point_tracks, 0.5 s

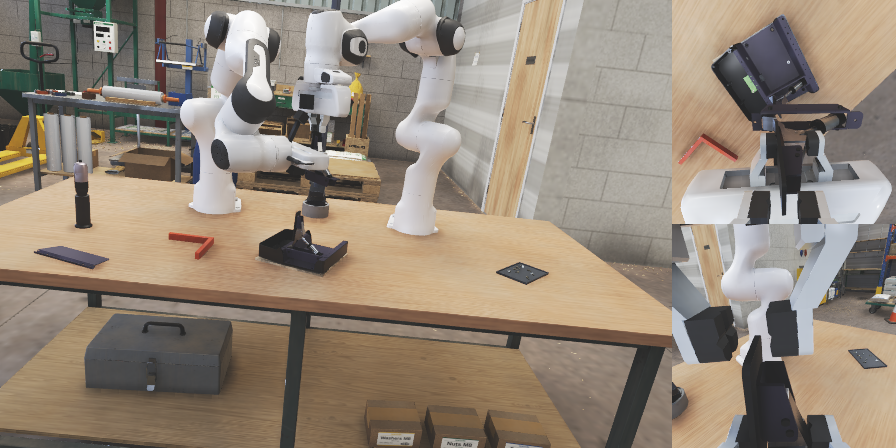R -49 -185 1301, 77 -10 63, 62 34 -70, 27. L -47 -252 1290, -8 96 27, 64 25 -73, 16. Camera 527, 10 -95 -30
0: (277.9, 152.8, 1.225)
1: (311.0, 150.3, 1.318)
2: (321.7, 154.6, 1.285)
10: (320.0, 78.3, 1.258)
11: (321.2, 127.0, 1.277)
12: (312.7, 125.5, 1.303)

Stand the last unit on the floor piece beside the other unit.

0: (277.9, 152.6, 1.225)
1: (314.0, 151.3, 1.308)
2: (318.6, 153.1, 1.294)
10: (320.1, 82.0, 1.261)
11: (321.2, 130.5, 1.279)
12: (312.7, 128.9, 1.305)
